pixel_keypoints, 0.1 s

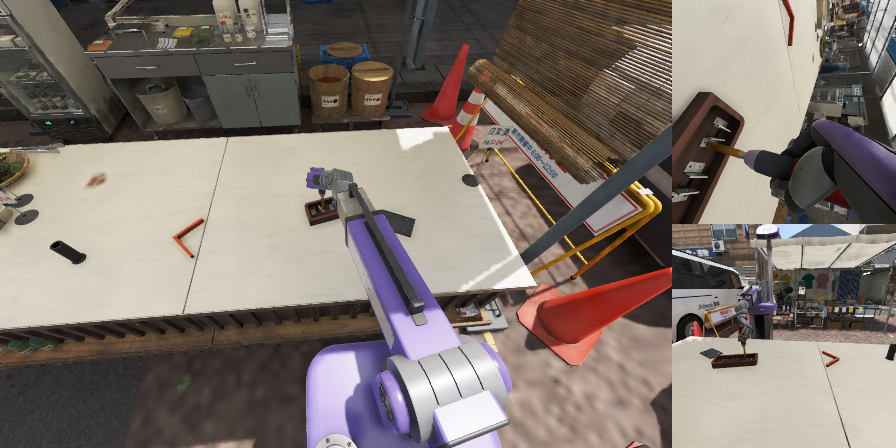R -57 -158 1018, 20 -14 97, -98 -11 19, 12, tips 15 32 121, 22 59 122, 5 60 121, -13 56 120, -28 58 108. Base. Head -5 54. Camera 1653, 0 -59 -81

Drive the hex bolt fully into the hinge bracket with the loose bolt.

R476438501487439502482438500t502512496i499491497l500500500 B500500500
